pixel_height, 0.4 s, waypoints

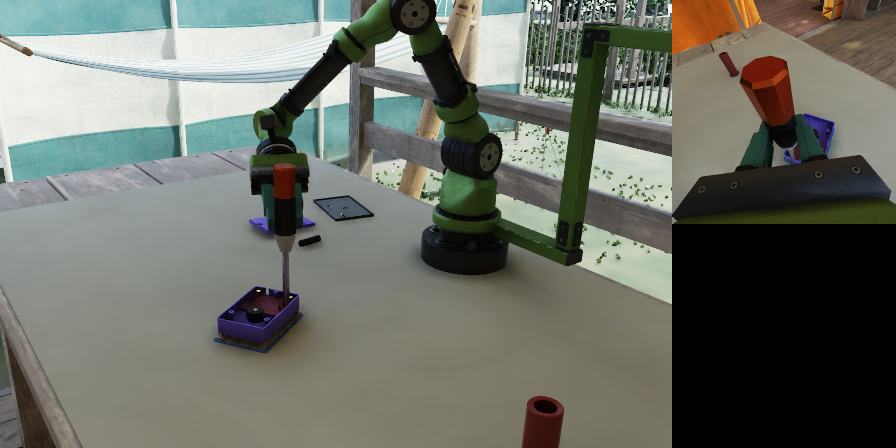R -78 378 1026, 15 50 -85, -98 0 -17, 33. Camera 548, 0 35 94, 100 -1 0

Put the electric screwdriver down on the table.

R283206189500500500468
